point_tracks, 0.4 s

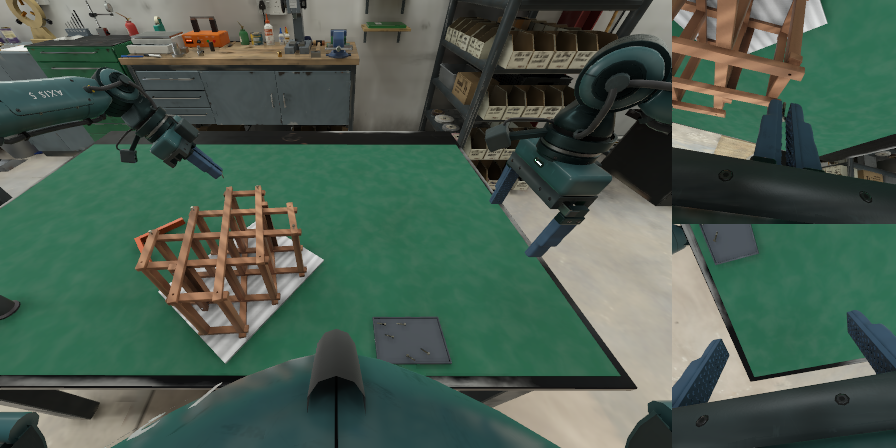R 290 -5 400, 0 71 71, 0 -71 71, 110. L -281 -123 575, 52 51 69, -24 -69 69, 6. Base. Head 0 45. Camera 549, 0 -71 -71
0: (562.7, 152.1, 0.315)
1: (537.9, 251.3, 0.354)
2: (496.0, 194.7, 0.446)
10: (162.6, 130.7, 0.492)
11: (214.8, 167.0, 0.584)
12: (213.7, 173.0, 0.566)
base: (0.000, 0.000, 0.000)
head: (0.001, 0.784)

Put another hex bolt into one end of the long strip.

0: (562.2, 152.0, 0.315)
1: (537.8, 251.2, 0.354)
2: (496.1, 194.7, 0.446)
10: (164.6, 134.7, 0.498)
11: (215.9, 170.7, 0.587)
12: (215.1, 175.4, 0.574)
